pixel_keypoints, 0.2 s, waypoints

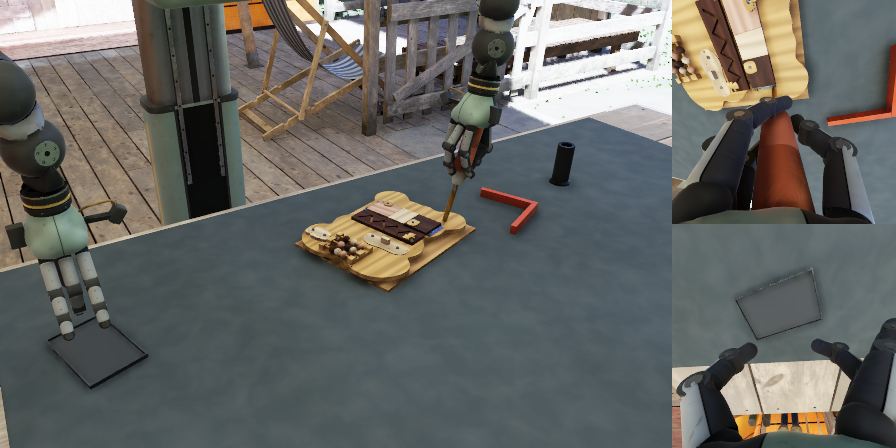R -385 104 883, 0 87 49, 52 42 -74, 60, tips 0 -39 137, 23 103 129, 0 38 139, -23 102 129. L 255 -114 1198, -14 91 39, 84 -10 53, 27, tips 0 15 144, 23 0 146, 0 -30 147, -23 -1 146. Base. Camera 644, 0 -87 -50

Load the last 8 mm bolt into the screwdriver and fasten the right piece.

R219499500233584502244627498t500499500i500499500m500500500r500501500 L640324500632412496621413503t500483492i500500500m500527491r500501500 B500500500
